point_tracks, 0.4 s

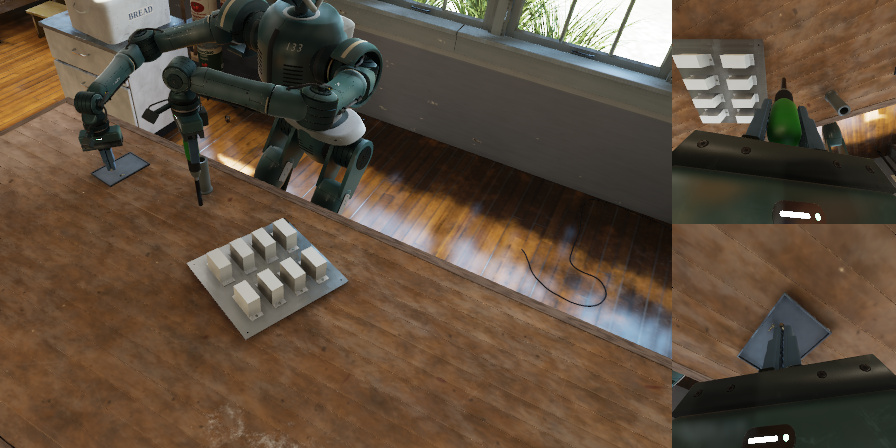R -679 -176 1665, 3 77 64, -97 18 -17, 2. L -346 -171 1330, -5 73 68, -42 -64 64, 35. Base. Camera 1091, 5 -73 -68
0: (97.8, 129.9, 1.588)
1: (113.7, 164.1, 1.667)
2: (106.2, 165.3, 1.663)
10: (184.8, 108.8, 1.248)
11: (188.6, 145.9, 1.348)
12: (194.4, 158.4, 1.313)
base: (0.000, 0.000, 0.000)

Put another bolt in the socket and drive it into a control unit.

0: (109.4, 139.1, 1.560)
1: (133.3, 174.3, 1.619)
2: (126.9, 177.2, 1.615)
10: (184.7, 108.5, 1.248)
11: (190.3, 149.5, 1.337)
12: (192.4, 154.1, 1.324)
